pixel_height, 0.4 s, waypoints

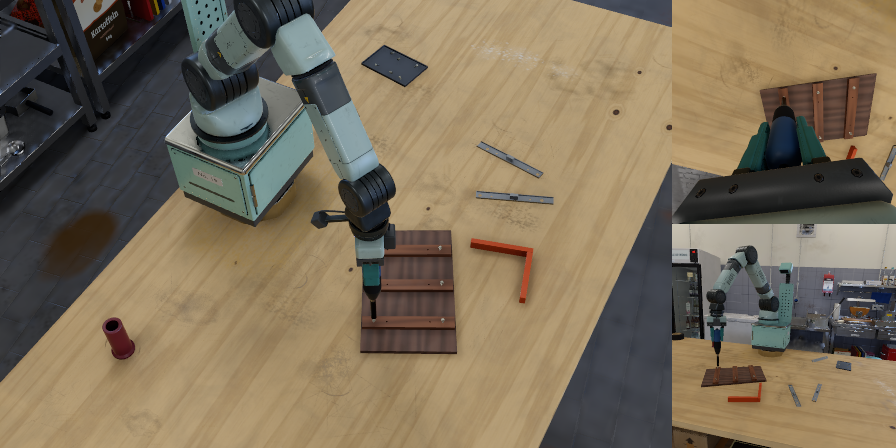R -14 1273 948, 0 100 0, 0 0 100, 36. Camera 1465, -5 77 64, 100 6 0

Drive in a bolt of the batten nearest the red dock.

R370270190500500501490
